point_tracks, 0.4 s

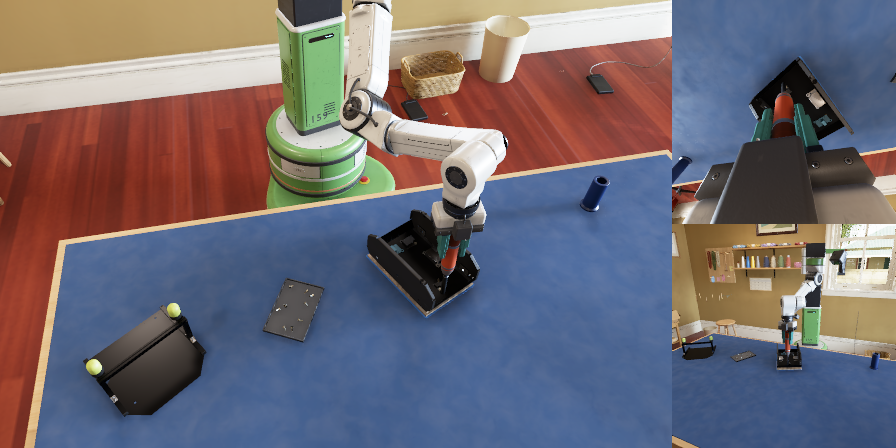R 241 52 1132, 3 69 73, -99 9 -5, 30. Base. Camera 1819, 0 -66 -75
0: (458.4, 207.6, 1.044)
1: (462.1, 247.0, 1.133)
2: (438.6, 249.2, 1.131)
base: (0.000, 0.000, 0.000)

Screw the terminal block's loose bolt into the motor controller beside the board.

0: (459.2, 209.2, 1.049)
1: (454.0, 247.7, 1.139)
2: (444.7, 248.5, 1.138)
